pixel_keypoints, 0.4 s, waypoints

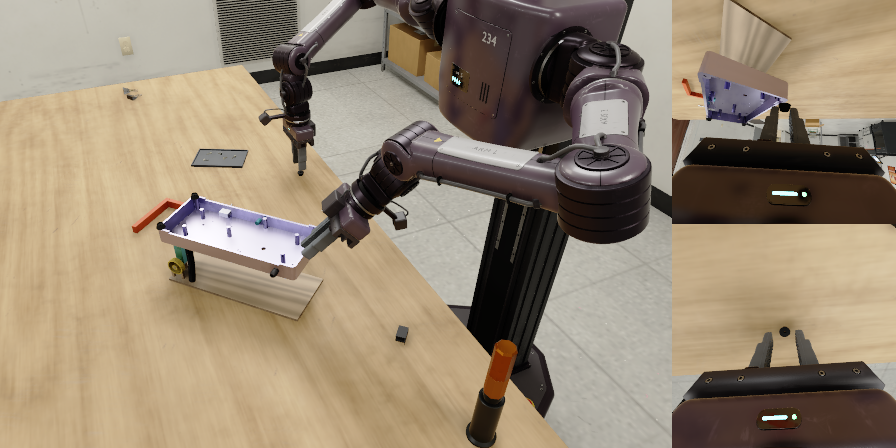R -100 -170 1456, 0 80 60, -41 -55 73, 32. L -47 42 944, -70 61 37, 10 60 -80, 15. Base. Camera 782, 0 -80 -60

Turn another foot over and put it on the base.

R461347501466413500459400500 L516473501468541507467530495 B500499500
